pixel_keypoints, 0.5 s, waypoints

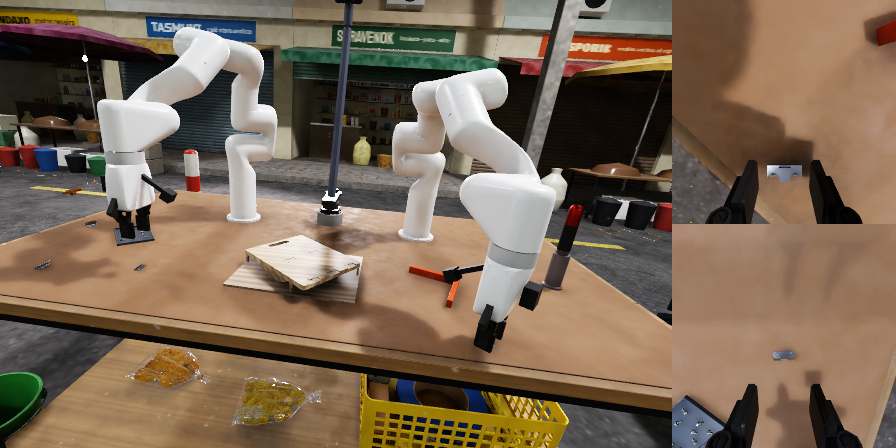R -486 3 755, -7 95 32, -9 31 -95, 46. L 290 203 586, -7 94 32, 70 -18 69, 46. Camera 391, 7 -95 -32

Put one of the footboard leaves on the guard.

R293427500 L668578503655656488648669518
